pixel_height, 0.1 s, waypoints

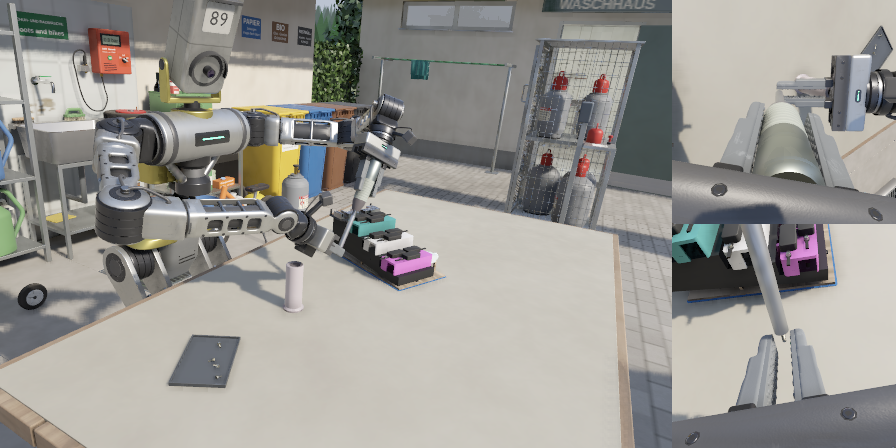R 27 405 1005, 58 57 58, 70 1 -71, 13. L 88 265 1054, -23 86 -45, -79 -44 -44, 34. Base. Camera 526, 2 32 95, 100 -7 0

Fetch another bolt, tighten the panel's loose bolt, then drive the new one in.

R333247127500500500500 L367184271501500499490 B500500500
